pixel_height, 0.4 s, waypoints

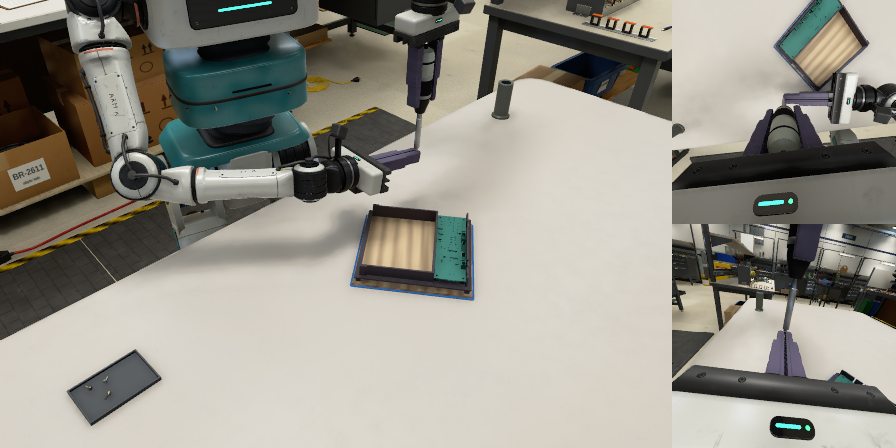R 149 609 1024, 79 15 59, 60 -1 -80, 2. L 159 480 1029, 0 100 0, -73 0 -68, 37. Base. Camera 718, -1 61 79, 100 1 0

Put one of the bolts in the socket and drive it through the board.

R412152115500500500498 L421095240500500500484
